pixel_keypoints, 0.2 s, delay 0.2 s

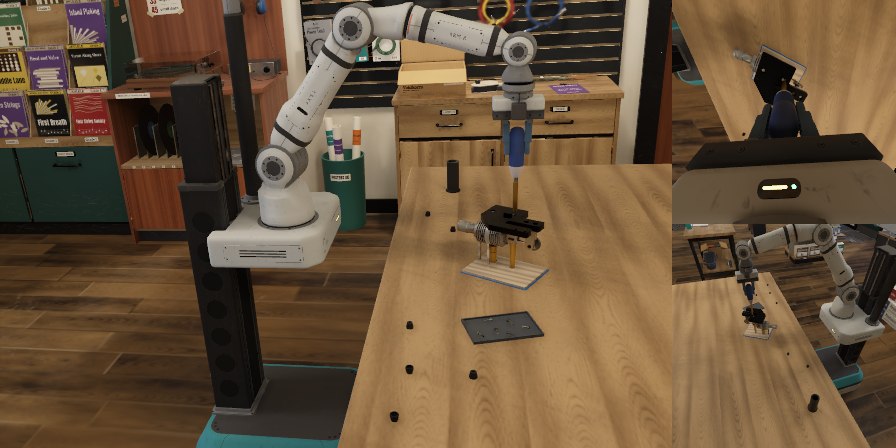R 415 -173 1535, 7 92 37, 98 0 -20, 34. Base. Camera 758, -7 -92 -38

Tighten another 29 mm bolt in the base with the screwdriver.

R679312503672390501682389506 B500500500
